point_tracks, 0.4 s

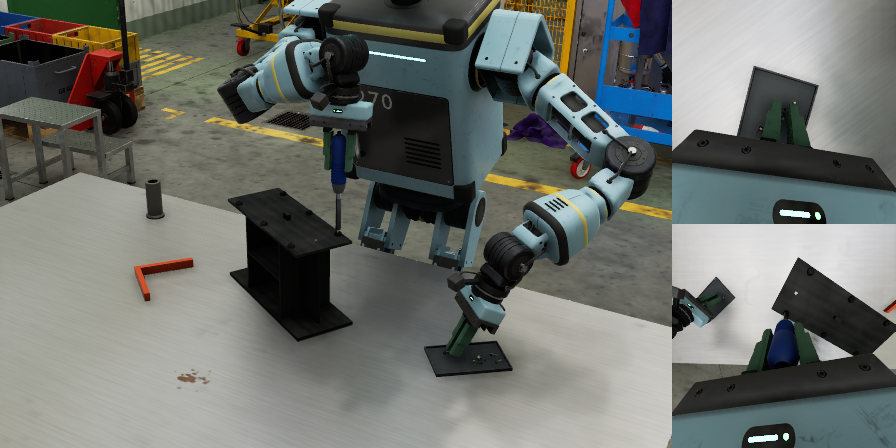R 5 -114 1715, -5 95 31, -96 -13 25, 29. L 228 236 1714, -43 85 30, -21 -42 88, 10. Base. Camera 966, 1 -91 -42
0: (340.6, 100.8, 1.679)
1: (349.9, 164.6, 1.709)
2: (325.2, 161.7, 1.722)
10: (484.6, 294.6, 1.678)
11: (451.8, 342.3, 1.727)
12: (456.8, 350.7, 1.701)
base: (0.000, 0.000, 0.000)

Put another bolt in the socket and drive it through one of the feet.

0: (340.4, 100.4, 1.682)
1: (342.4, 163.3, 1.715)
2: (332.1, 162.1, 1.720)
10: (484.6, 294.7, 1.678)
11: (451.7, 342.3, 1.728)
12: (456.8, 350.7, 1.701)
